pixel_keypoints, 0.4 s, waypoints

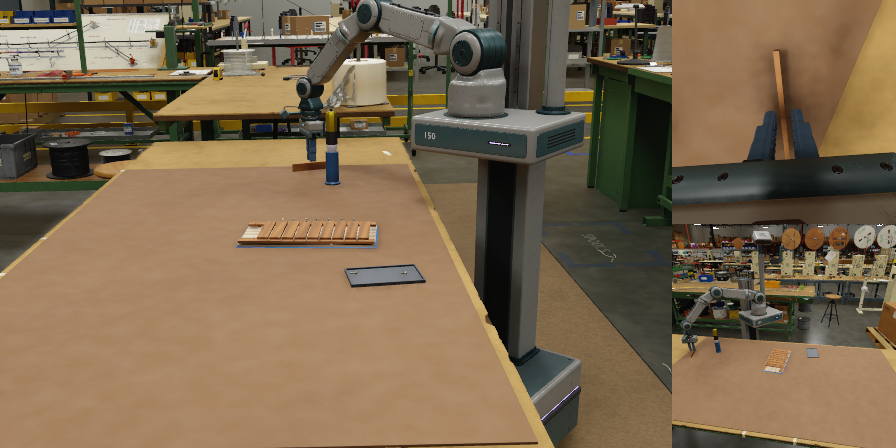R -79 -217 2517, 1 96 28, -33 -26 91, 15. Base. Camera 547, -2 -96 -28

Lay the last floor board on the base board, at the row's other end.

R474352502 B500500500
